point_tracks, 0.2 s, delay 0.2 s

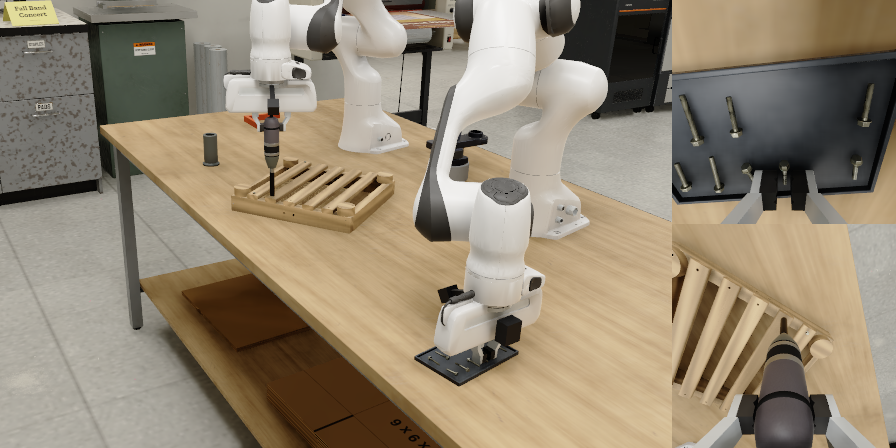R -145 -220 1658, -2 92 38, -99 3 -13, 35. L 239 208 1186, -2 92 39, 82 -20 53, 9. Camera 658, 3 -92 -38
0: (269.9, 71.4, 1.612)
1: (282.7, 124.8, 1.662)
2: (258.3, 125.0, 1.655)
10: (491.9, 285.9, 1.140)
11: (490.4, 349.7, 1.194)
12: (477.4, 355.0, 1.178)

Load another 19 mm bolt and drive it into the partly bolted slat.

0: (270.1, 73.1, 1.614)
1: (275.0, 126.5, 1.662)
2: (266.0, 126.5, 1.660)
10: (491.8, 285.9, 1.140)
11: (489.7, 350.0, 1.193)
12: (478.1, 354.8, 1.179)
